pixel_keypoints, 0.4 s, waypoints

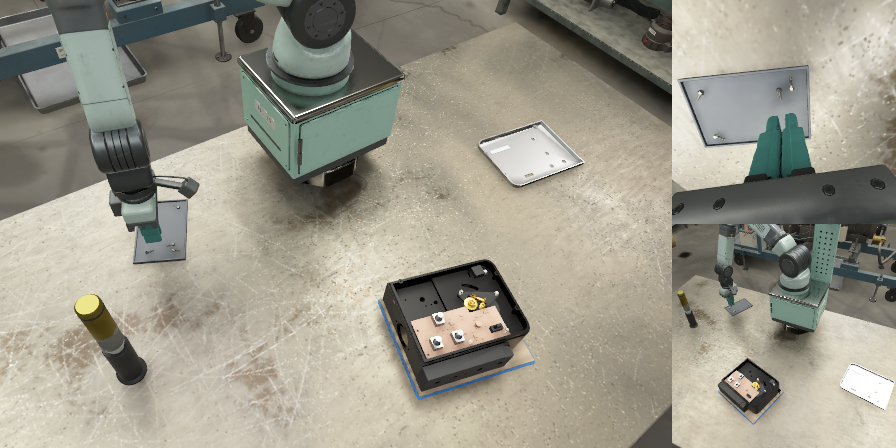R -340 17 930, -8 60 80, 23 79 -57, 6. Camera 829, 8 -60 -80

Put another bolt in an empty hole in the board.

R313465529326514528326534525
